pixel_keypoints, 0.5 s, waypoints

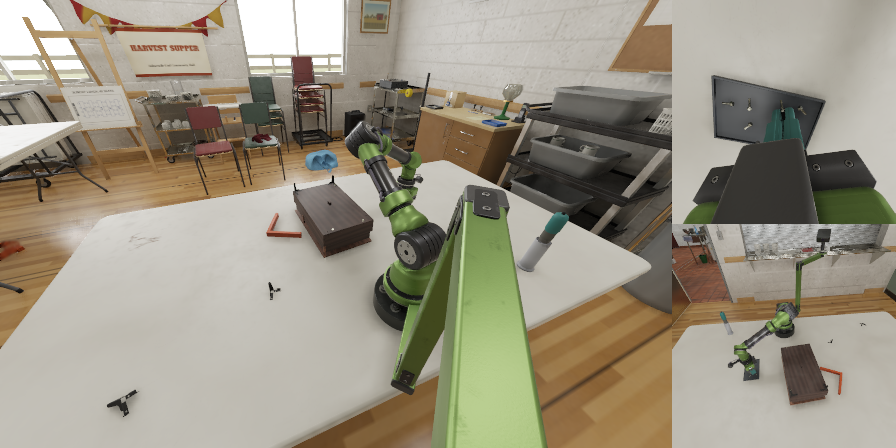R 262 -49 963, -7 84 54, -73 -41 54, 6. Camera 561, 0 -80 -60

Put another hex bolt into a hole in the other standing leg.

R559407456558452448555453437
